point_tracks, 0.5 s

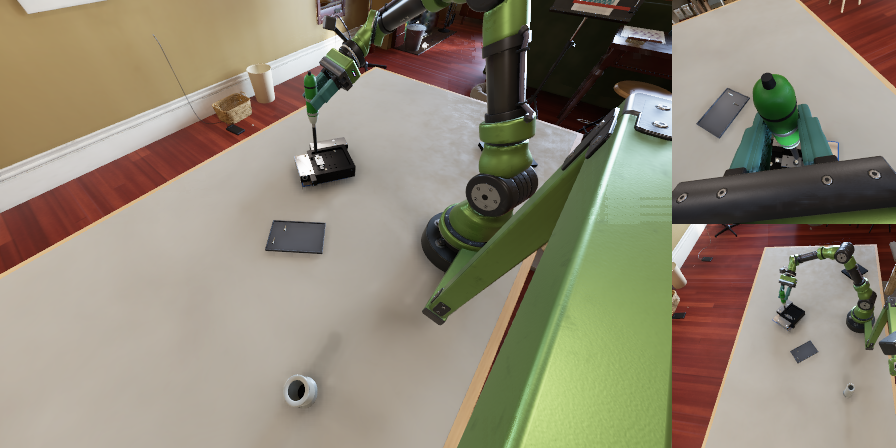R -59 -318 610, -71 68 19, -53 -69 49, 31. Camera 537, 0 -59 -81
0: (345.4, 60.8, 0.588)
1: (316.7, 103.1, 0.598)
2: (307.1, 94.4, 0.623)

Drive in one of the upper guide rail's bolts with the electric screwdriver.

0: (342.0, 63.3, 0.601)
1: (312.3, 102.9, 0.618)
2: (308.7, 100.1, 0.629)
